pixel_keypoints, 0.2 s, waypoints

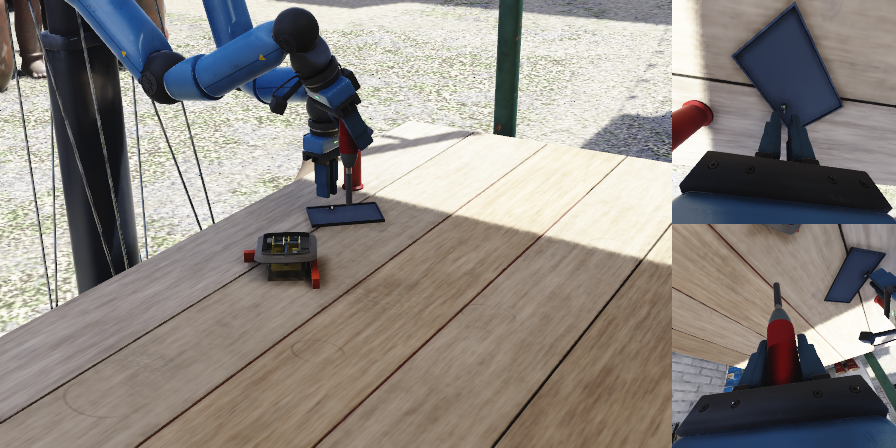R 36 -151 1627, 45 71 54, -45 -34 82, 38. L -19 -71 1931, 2 92 40, -58 33 -74, 14. Base. Camera 740, -2 -92 -39

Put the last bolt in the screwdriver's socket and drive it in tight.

R488286500526373502513362497 L491368499 B500500500
